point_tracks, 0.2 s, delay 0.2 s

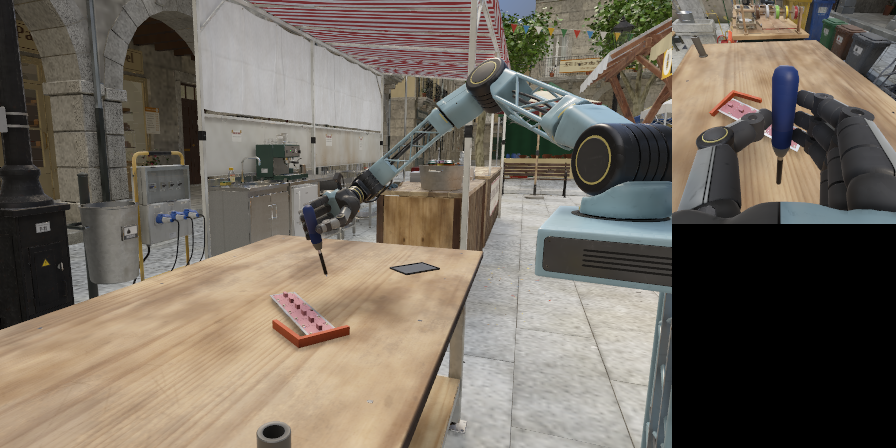R -60 6 1266, -60 48 -64, -77 -11 63, 25, tips 0 -26 175, 30 22 178, 0 22 178, -30 22 178. Base. Camera 1177, 0 -99 -16
0: (338.9, 205.9, 1.343)
1: (319.8, 226.2, 1.251)
2: (308.0, 224.3, 1.280)
3: (0.000, -0.026, 0.175)
4: (0.030, 0.022, 0.178)
5: (0.000, 0.022, 0.178)
6: (-0.030, 0.022, 0.178)
base: (0.000, 0.000, 0.000)

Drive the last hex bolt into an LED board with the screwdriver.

0: (328.1, 216.0, 1.328)
1: (307.3, 226.6, 1.225)
2: (298.8, 225.5, 1.241)
3: (0.000, -0.001, 0.165)
4: (0.030, 0.008, 0.173)
5: (0.000, 0.007, 0.173)
6: (-0.030, 0.006, 0.172)
